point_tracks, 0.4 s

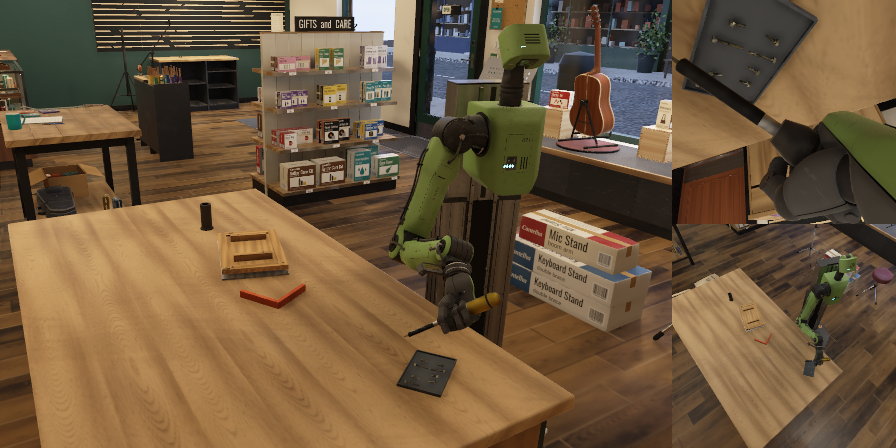R 234 204 1208, -41 19 -89, 45 89 -1, 0, tips 35 64 102, 19 38 68, 5 36 68, -10 34 62. Base. Camera 750, 1 -94 -34
0: (460.9, 303.1, 1.314)
1: (445.8, 317.1, 1.208)
2: (450.2, 325.8, 1.207)
3: (0.035, 0.064, 0.102)
4: (0.019, 0.038, 0.068)
5: (0.005, 0.036, 0.068)
6: (-0.010, 0.034, 0.062)
base: (0.000, 0.000, 0.000)

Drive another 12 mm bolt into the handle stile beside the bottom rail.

0: (437.5, 285.9, 1.284)
1: (413.5, 292.4, 1.183)
2: (419.1, 300.7, 1.178)
3: (0.035, 0.065, 0.102)
4: (0.021, 0.046, 0.057)
5: (0.006, 0.044, 0.060)
6: (-0.010, 0.041, 0.054)
